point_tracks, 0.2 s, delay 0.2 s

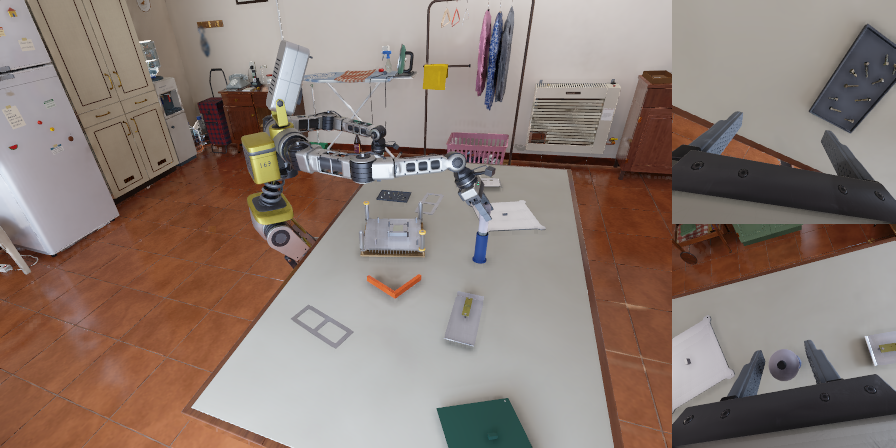R 503 -38 1278, 60 77 21, -39 51 -77, 56. L 214 -249 1914, 8 85 52, -12 53 -84, 110. Base. Camera 873, -9 -85 -52
0: (468.1, 182.6, 1.253)
1: (488.2, 206.0, 1.307)
2: (486.3, 217.2, 1.249)
10: (377.6, 149.8, 1.851)
11: (378.0, 178.5, 1.860)
12: (378.6, 167.4, 1.969)
base: (0.000, 0.000, 0.000)

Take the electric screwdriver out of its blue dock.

0: (467.5, 189.0, 1.264)
1: (487.5, 212.0, 1.318)
2: (485.5, 223.3, 1.260)
10: (377.6, 149.8, 1.852)
11: (377.9, 178.5, 1.860)
12: (378.6, 167.4, 1.969)
